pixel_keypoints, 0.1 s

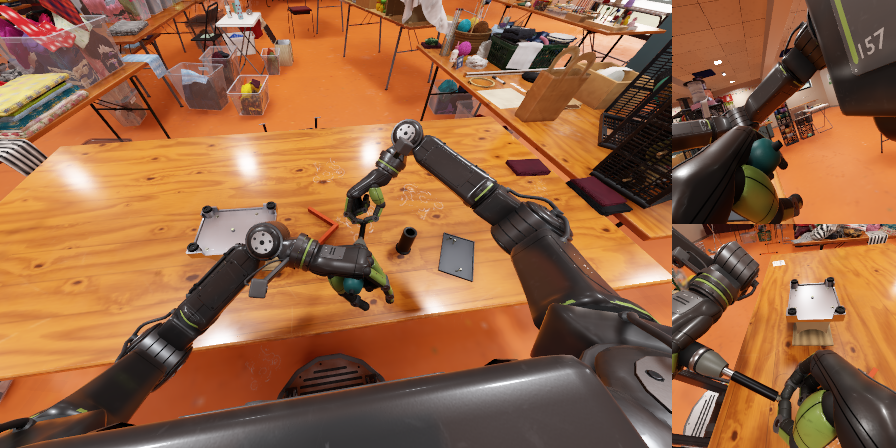R 69 4 548, 7 98 21, -98 2 20, 0, tips 17 41 105, 19 54 107, 7 45 63, -10 43 56, -22 42 51. L 72 139 405, 58 75 32, -79 41 46, 20, tips 16 -22 124, 15 -71 125, 7 -43 75, -10 -37 71, -21 -33 68. Base. Head -8 52. Camera 611, 0 -62 -79

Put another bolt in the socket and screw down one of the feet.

R533428483531502500523501497t501504499i501493495m500500501r500499501l500500500 L500541501530615498547608504t500500500i500500500m499500498r500495489l499493484 B500500500
